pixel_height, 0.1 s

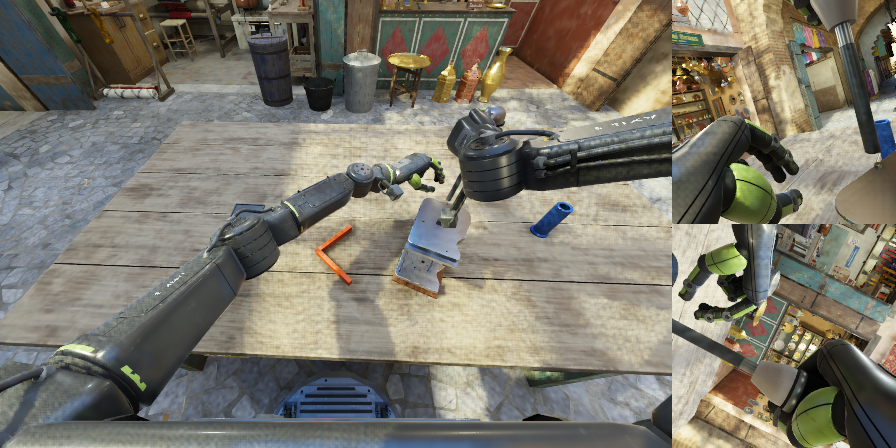R 300 261 421, 83 30 46, -50 4 87, 0, tips 15 42 123, 21 48 125, 4 43 122, -12 47 121, -27 46 108. L 260 417 488, 75 66 6, -55 66 -51, 13, tips 15 -33 125, 24 -60 126, 6 -61 125, -10 -41 66, -21 -39 59. Base. Head 0 50. Camera 561, 0 77 64, 100 0 0

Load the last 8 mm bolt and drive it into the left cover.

R489142305500500500500t505523490i497479489m500498499l500498500 L433183144500500500499t500500500i500500500m500501501r500500500l500500499 B500500500
